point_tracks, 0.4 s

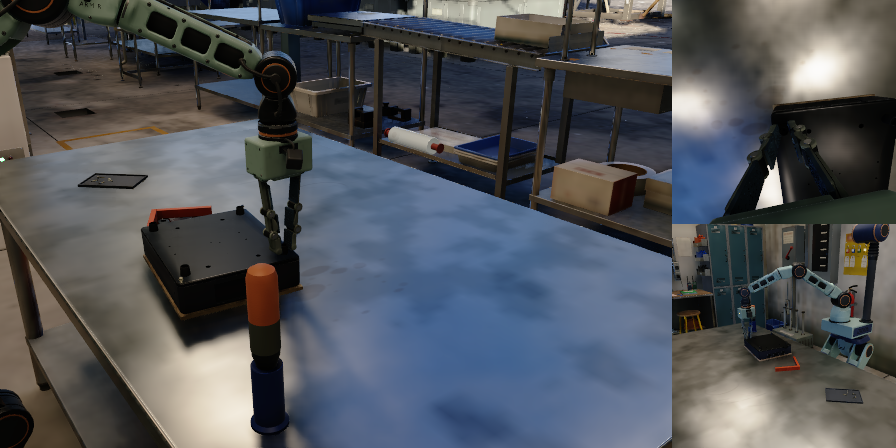R -92 27 1098, 1 92 38, -80 24 -56, 23. Base. Camera 532, -1 -92 -38
0: (278.8, 172.0, 1.051)
1: (292.1, 235.4, 1.109)
2: (271.1, 241.6, 1.086)
base: (0.000, 0.000, 0.000)

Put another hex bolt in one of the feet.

0: (278.7, 171.4, 1.051)
1: (292.9, 234.7, 1.110)
2: (270.0, 241.4, 1.084)
